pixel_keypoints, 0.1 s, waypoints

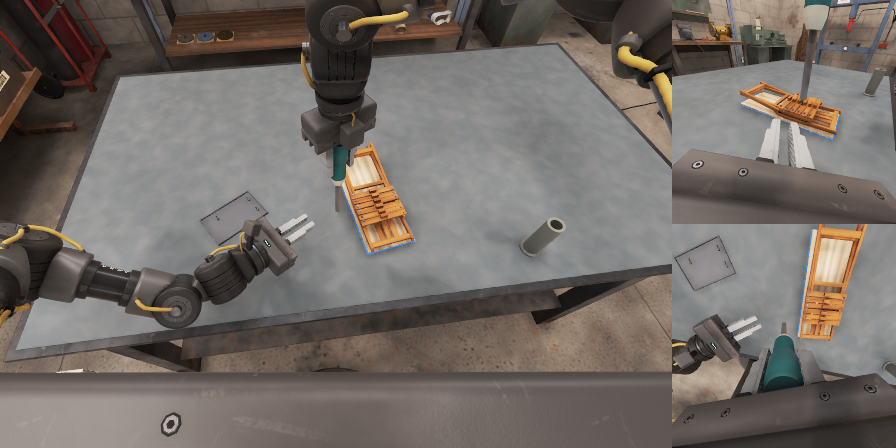R 5 -108 566, -1 52 85, 82 -48 30, 35. L -67 -1 689, 69 -48 54, 67 70 -23, 12. Base. Head 0 58. Camera 684, 0 -53 -85

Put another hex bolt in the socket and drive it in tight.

R505325502499412511509405493 L388507482437501532432480522 B500500500 E498500
